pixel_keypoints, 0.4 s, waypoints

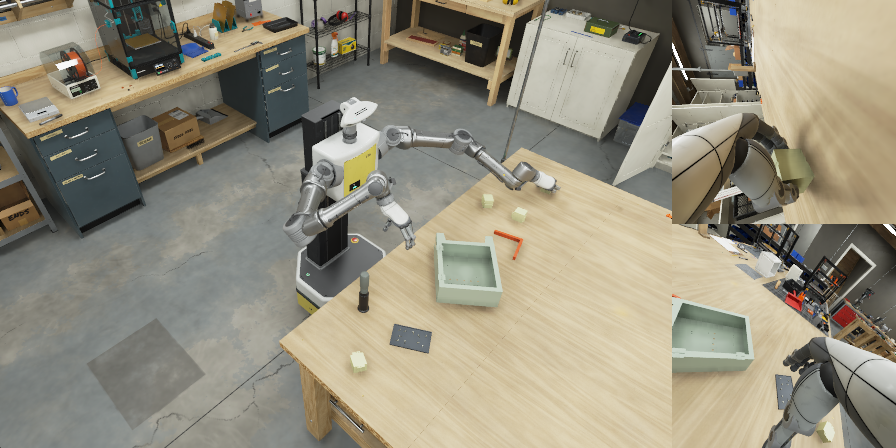R 237 43 1786, 1 74 68, 71 47 -52, 104, tips 9 -10 133, 25 112 135, 7 113 135, -11 113 131. L 1078 -190 2428, 46 3 89, -81 -39 44, 42, tips 14 -22 134, 26 -80 135, 7 -80 135, -11 -46 60. Base. Camera 1554, -1 -74 -68

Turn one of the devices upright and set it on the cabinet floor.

R564480500 L709433492704438492713442495t504459485i498523494m499522493r500500500 B500500500
